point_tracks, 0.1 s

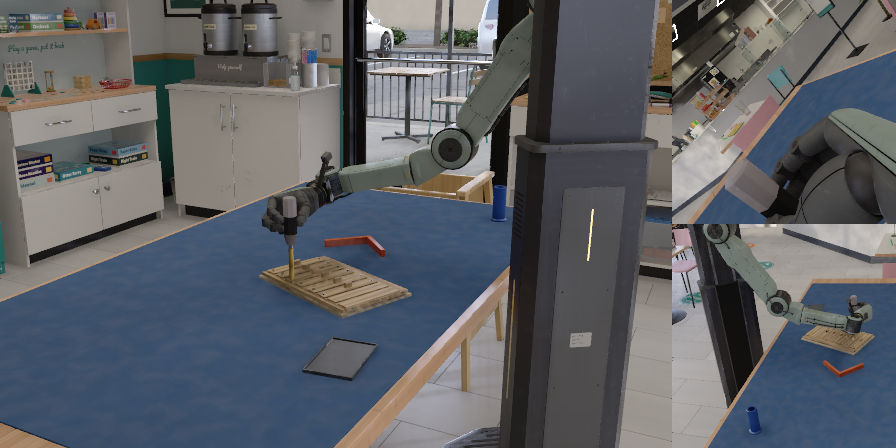R -106 -5 1727, 13 46 -88, -99 12 -8, 23, tips 18 35 148, 31 76 150, 9 78 149, -14 52 67. Base. Camera 637, -1 -96 -28
0: (285.2, 198.4, 1.832)
1: (298.1, 219.6, 1.729)
2: (279.6, 221.8, 1.725)
3: (0.018, 0.035, 0.148)
4: (0.031, 0.076, 0.150)
5: (0.009, 0.078, 0.149)
6: (-0.014, 0.052, 0.067)
base: (0.000, 0.000, 0.000)

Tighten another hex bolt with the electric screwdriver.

0: (285.6, 200.3, 1.833)
1: (295.4, 222.0, 1.729)
2: (283.5, 223.6, 1.727)
3: (0.023, 0.075, 0.131)
4: (0.028, 0.056, 0.143)
5: (0.007, 0.059, 0.141)
